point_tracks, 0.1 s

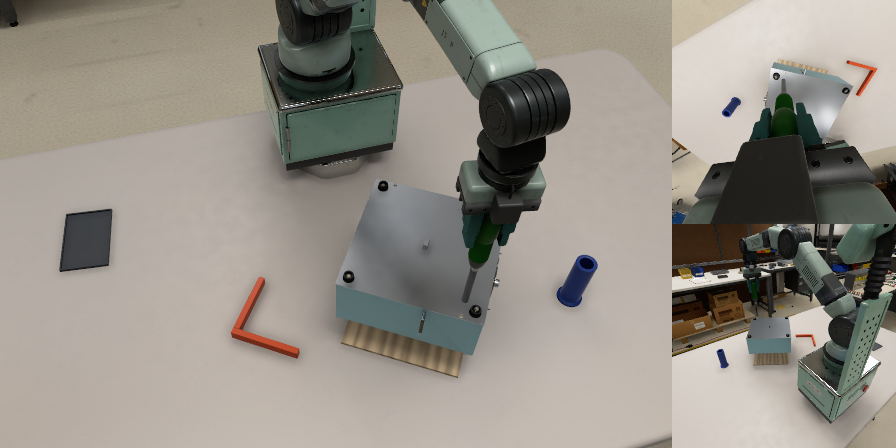R 201 13 875, 0 62 79, -100 6 -5, 34. Camera 1085, 0 -62 -78
0: (502.7, 172.2, 0.781)
1: (504.0, 231.6, 0.876)
2: (464.5, 233.9, 0.874)

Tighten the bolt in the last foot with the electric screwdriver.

0: (501.1, 171.0, 0.781)
1: (490.2, 231.4, 0.875)
2: (475.5, 232.0, 0.875)
